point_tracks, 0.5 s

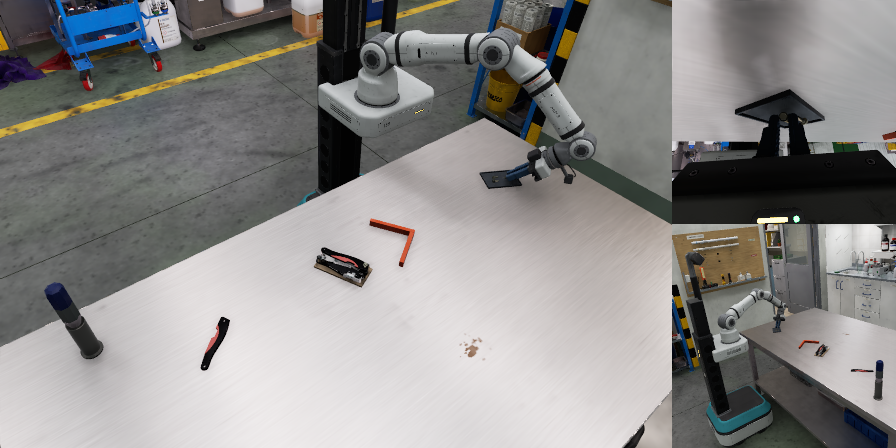R 564 -157 1535, -69 32 65, -34 65 -68, 11. Base. Camera 979, 2 -71 -70
0: (546.8, 159.3, 1.457)
1: (510.7, 171.5, 1.545)
2: (509.8, 177.1, 1.525)
base: (0.000, 0.000, 0.000)

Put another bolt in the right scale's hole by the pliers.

0: (541.1, 154.3, 1.401)
1: (505.7, 166.6, 1.496)
2: (504.5, 170.7, 1.484)
